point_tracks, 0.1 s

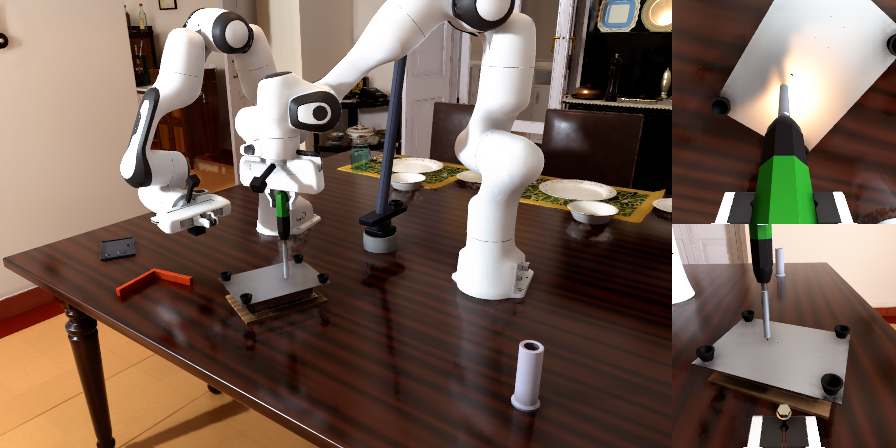R -321 -5 1417, 75 31 -58, -66 28 -70, 2. L -121 -48 1259, 1 94 33, -90 -13 41, 28. Camera 632, -2 -94 -35
0: (181.8, 207.4, 1.487)
1: (213.0, 219.8, 1.424)
2: (206.1, 222.1, 1.409)
10: (279.1, 149.8, 1.220)
11: (272.6, 200.7, 1.269)
12: (290.8, 203.2, 1.249)

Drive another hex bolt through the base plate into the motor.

0: (181.8, 207.4, 1.487)
1: (212.8, 219.9, 1.424)
2: (206.4, 222.0, 1.410)
10: (278.4, 149.9, 1.218)
11: (277.6, 201.5, 1.263)
12: (285.1, 202.5, 1.254)
